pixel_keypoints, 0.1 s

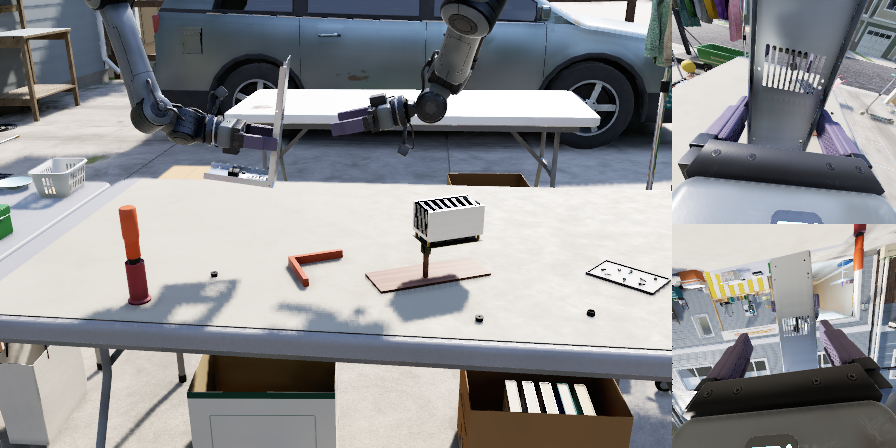R 10 -229 1509, -96 15 23, -16 38 -91, 94. L -141 -195 1520, 99 13 3, -2 35 -94, 91. Base. Camera 642, -2 -93 -36

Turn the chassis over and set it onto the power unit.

R555334500507340500499358500 L403354501452362500456348494 B500500500
